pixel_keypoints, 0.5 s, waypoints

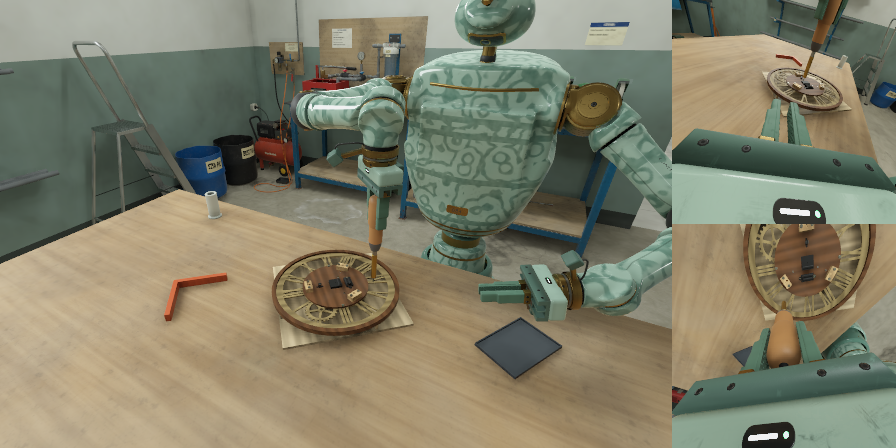R 83 -10 715, 1 88 48, -30 -46 84, 34. L 291 133 679, -97 7 23, 17 -48 86, 12. Base. Camera 578, -1 -87 -49

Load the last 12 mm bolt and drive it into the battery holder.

R515424574518508577511493562 L716597500646592500650608500 B500500500
